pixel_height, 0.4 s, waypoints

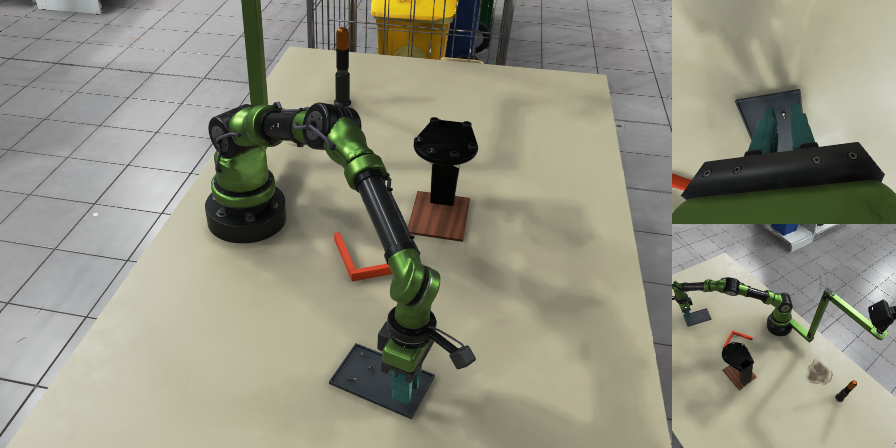R 104 862 699, 0 100 0, -47 0 -88, 22. Camera 898, 0 61 79, 100 1 0

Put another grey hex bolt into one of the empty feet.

R405388033500500500500
